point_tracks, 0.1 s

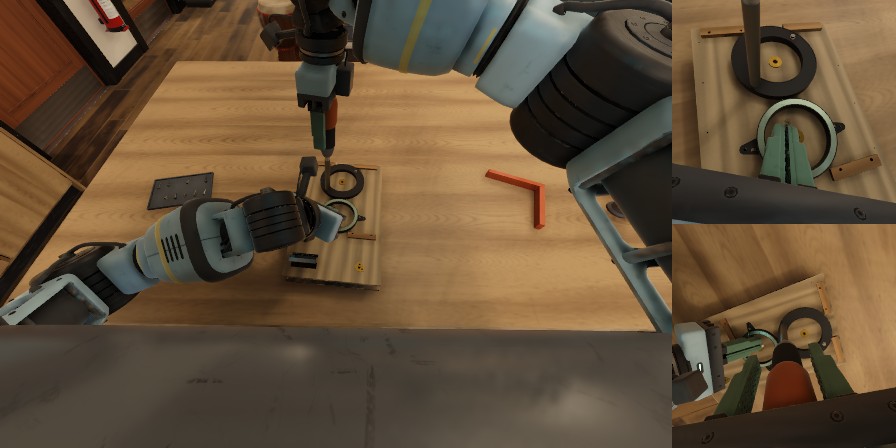R -22 -169 434, -2 57 82, 23 -80 56, 52. L -12 -25 512, 34 -11 93, 86 43 -27, 2. Base. Camera 475, 0 -51 -86
0: (321.4, 56.3, 0.335)
1: (317.8, 143.3, 0.413)
2: (327.9, 120.5, 0.454)
10: (304.0, 215.7, 0.400)
11: (333.9, 213.6, 0.509)
12: (325.3, 209.4, 0.515)
base: (0.000, 0.000, 0.000)

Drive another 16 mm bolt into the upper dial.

0: (322.5, 56.1, 0.337)
1: (311.0, 140.1, 0.419)
2: (335.8, 122.0, 0.453)
10: (304.6, 218.2, 0.412)
11: (332.2, 216.9, 0.523)
12: (324.5, 213.1, 0.528)
